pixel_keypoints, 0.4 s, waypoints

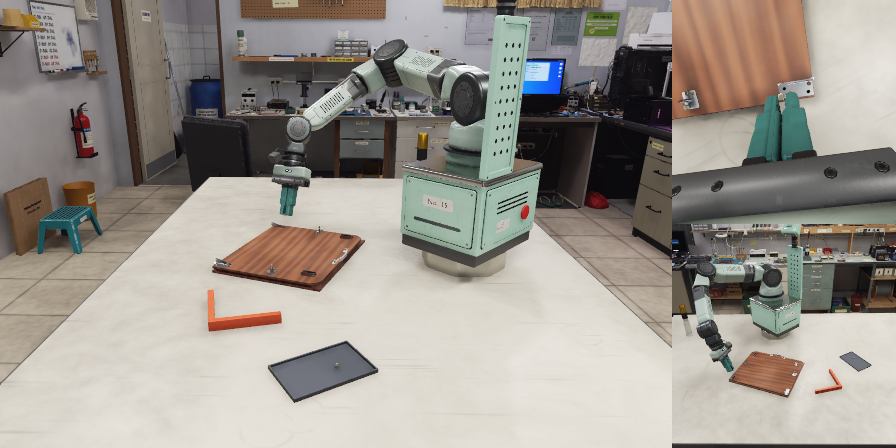R -136 -36 1409, -14 99 -3, -94 -12 33, 6. Camera 487, 1 -94 -33

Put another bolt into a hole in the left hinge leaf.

R455421499452486501447484499
